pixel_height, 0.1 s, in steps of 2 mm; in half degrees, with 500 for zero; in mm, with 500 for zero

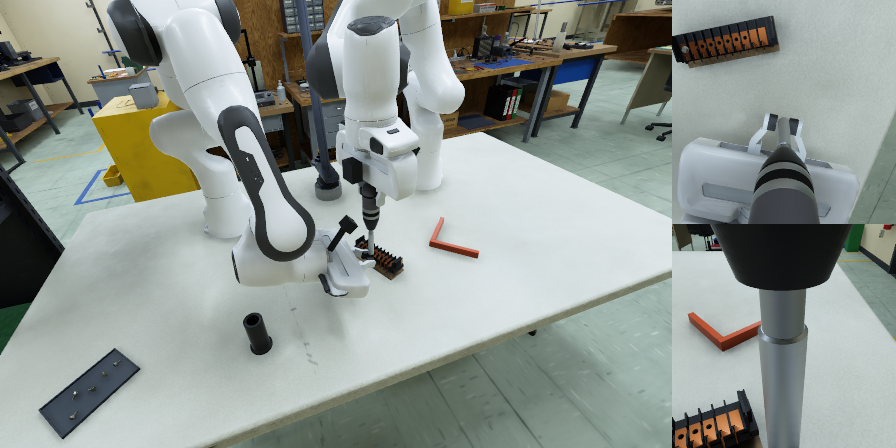R 35 479 522, 92 26 30, 31 0 -95, 15. L 47 314 526, 0 100 0, 51 0 -86, 35. Camera 1360, -4 59 81, 100 7 0

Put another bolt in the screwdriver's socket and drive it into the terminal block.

R366258441500500500499 L370193524500500500465
